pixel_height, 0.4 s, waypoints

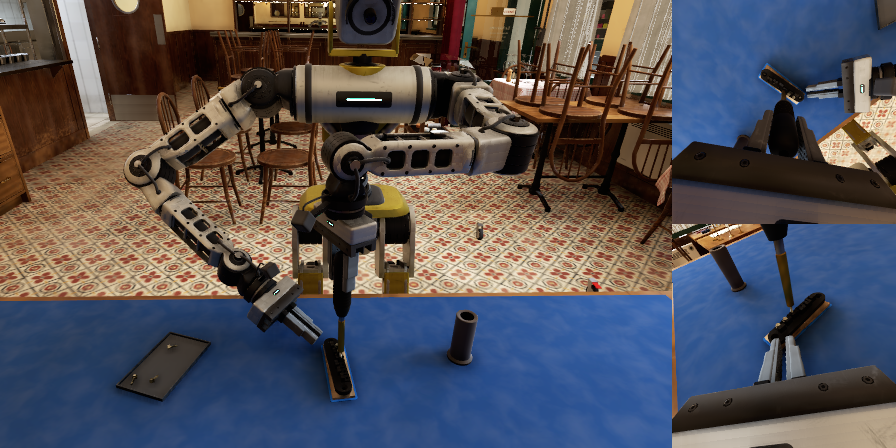R -35 554 641, 78 47 -42, -47 0 -88, 7. L 16 388 588, 0 100 0, -54 0 84, 31. Base. Camera 588, 1 44 90, 100 -2 0

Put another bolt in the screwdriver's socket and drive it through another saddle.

R312333034500500500501 L341278199500500500469 B500500500
